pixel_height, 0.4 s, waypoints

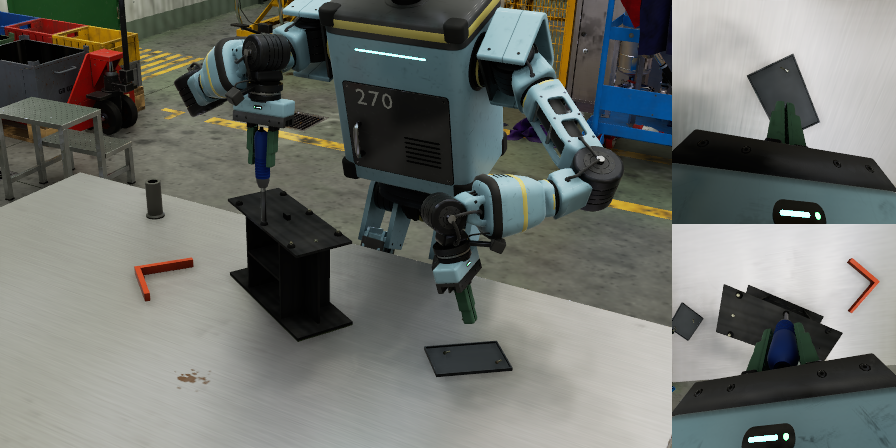R -141 634 1649, -6 99 -12, -91 0 41, 29. L 258 875 1460, 27 95 -14, -47 0 -88, 2. Base. Camera 966, 0 42 91, 100 -1 0

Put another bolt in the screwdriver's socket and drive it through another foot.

R261161326500500500471 L432278150519501533501 B500500500
